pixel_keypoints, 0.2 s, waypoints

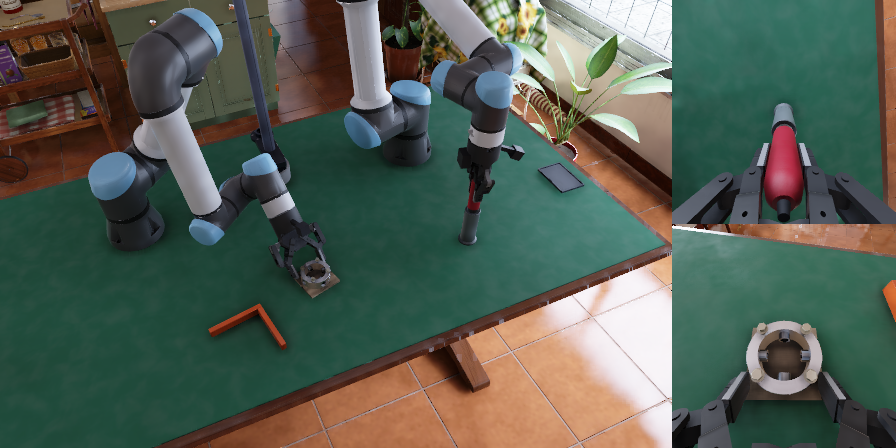R -71 104 1374, 43 89 15, -80 45 -40, 75. L 340 -85 1326, 4 71 70, 13 69 -71, 30. Camera 1825, -4 -71 -71

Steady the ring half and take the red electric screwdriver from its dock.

R450502505485552506457577508 L645387500640452504636439496
